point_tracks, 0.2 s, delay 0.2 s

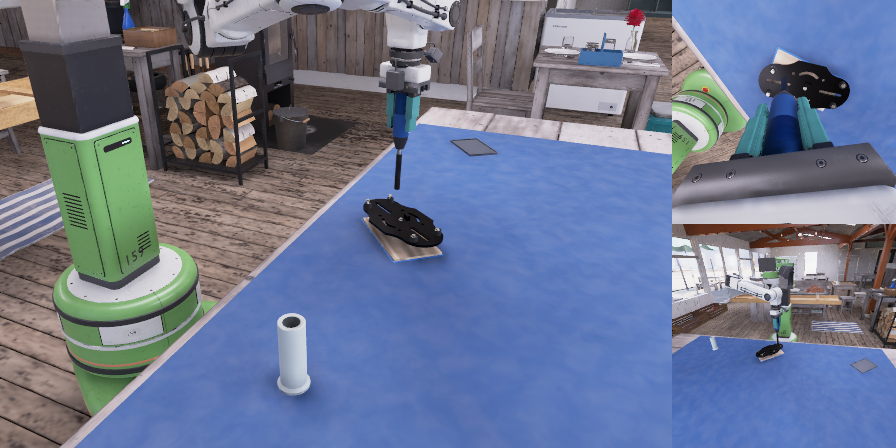R 140 -215 1118, -1 89 46, 77 29 -56, 34. Base. Camera 557, 0 -89 -46
0: (404.4, 64.2, 1.063)
1: (390.1, 119.8, 1.134)
2: (411.6, 124.5, 1.103)
base: (0.000, 0.000, 0.000)

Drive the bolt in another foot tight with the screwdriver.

0: (398.6, 66.4, 1.086)
1: (391.0, 122.3, 1.146)
2: (398.7, 124.0, 1.134)
